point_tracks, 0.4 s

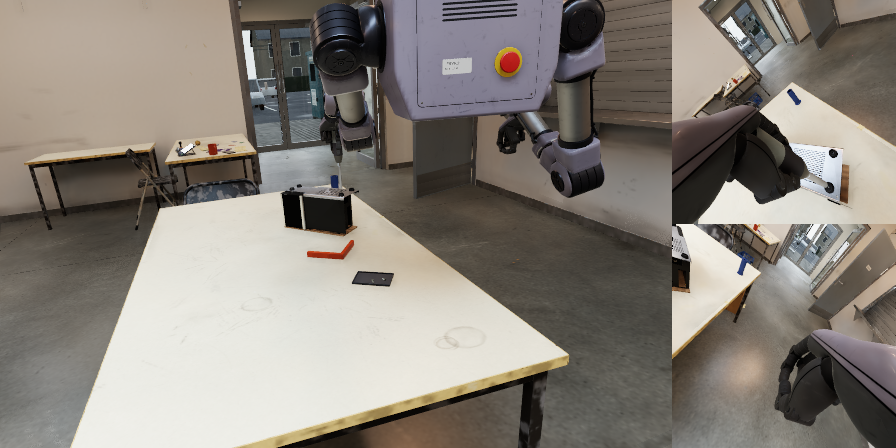R 546 -221 1364, 7 94 33, -8 -32 94, 0, tips 16 41 108, 21 51 108, 5 44 69, -11 41 61, -27 38 56. L 3 -268 1565, 6 93 36, 18 35 -92, 24, tips 15 -21 124, 22 -62 125, 5 -58 125, -12 -43 56, -28 -40 51. Base. Camera 591, -7 -94 -33
0: (508.8, 115.1, 1.324)
1: (507.9, 154.2, 1.355)
2: (505.1, 153.1, 1.374)
3: (0.016, 0.041, 0.108)
4: (0.021, 0.051, 0.108)
5: (0.005, 0.044, 0.069)
6: (-0.011, 0.041, 0.061)
7: (-0.027, 0.038, 0.056)
10: (334.0, 116.1, 1.521)
11: (337.1, 150.8, 1.544)
12: (334.9, 148.5, 1.585)
13: (0.015, -0.021, 0.124)
14: (0.022, -0.062, 0.125)
15: (0.005, -0.058, 0.125)
16: (-0.012, -0.043, 0.056)
17: (-0.028, -0.040, 0.051)
base: (0.000, 0.000, 0.000)

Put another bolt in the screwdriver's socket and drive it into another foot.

0: (508.7, 115.0, 1.325)
1: (507.9, 154.1, 1.355)
2: (505.0, 153.1, 1.374)
3: (0.017, 0.042, 0.107)
4: (0.021, 0.050, 0.108)
5: (0.005, 0.044, 0.068)
6: (-0.012, 0.041, 0.061)
10: (334.3, 117.5, 1.523)
11: (337.1, 151.8, 1.552)
12: (335.6, 150.2, 1.580)
13: (0.020, -0.062, 0.108)
14: (0.020, -0.039, 0.115)
15: (0.005, -0.043, 0.116)
17: (-0.027, -0.040, 0.051)
